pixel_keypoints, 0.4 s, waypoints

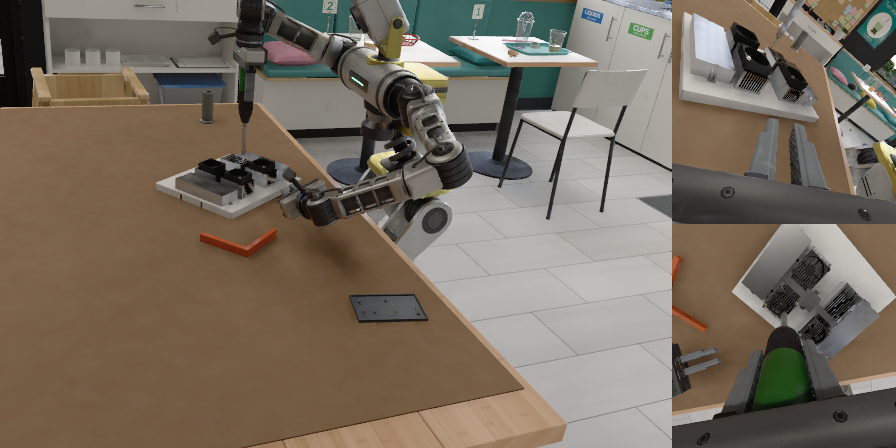R -224 -325 1804, -11 89 44, -39 -45 81, 37. L -115 -80 1766, -41 -24 88, 84 -47 27, 13. Base. Camera 818, 11 -89 -44

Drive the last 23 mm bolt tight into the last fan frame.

R388223526386295534385291517 L495473466478468471472486471 B500500500
